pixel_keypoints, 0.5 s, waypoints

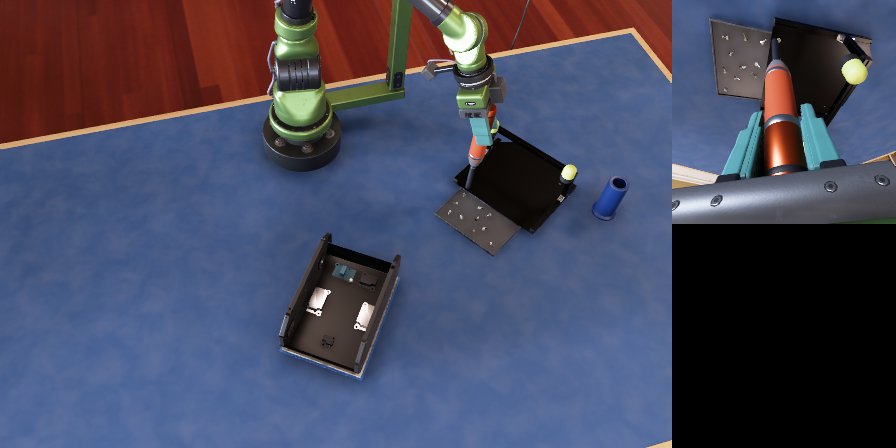R 282 -174 1228, 32 65 69, 35 -76 55, 34. Camera 1086, 0 -57 -82

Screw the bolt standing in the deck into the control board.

R637285503645373505651348501
